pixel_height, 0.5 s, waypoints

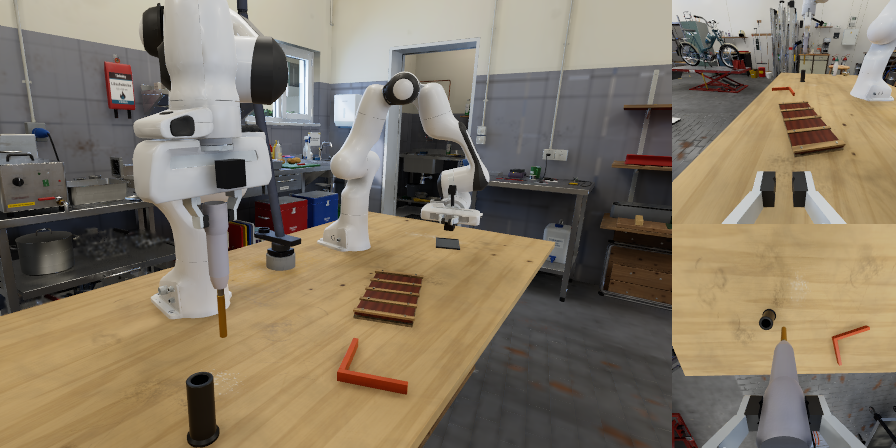R -169 124 546, 3 100 1, 59 -3 81, 34. L 384 295 1300, -44 14 -89, -90 0 45, 14. Camera 464, 1 23 97, 100 -2 0

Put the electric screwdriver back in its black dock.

R190237317497501501490 L446220169500500500500
